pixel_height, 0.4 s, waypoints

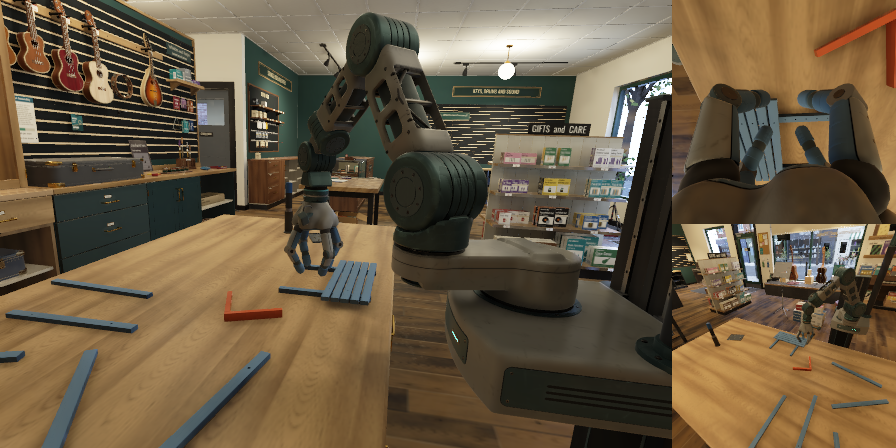R -43 284 835, 0 100 1, -54 -1 84, 56, tips 0 -38 158, 37 0 157, 0 37 158, -37 0 158. Base. Camera 398, 1 21 98, 100 -4 0

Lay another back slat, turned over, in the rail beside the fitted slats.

R282287114500505500501t500500500i500500500m500500500r500500500 B500500500
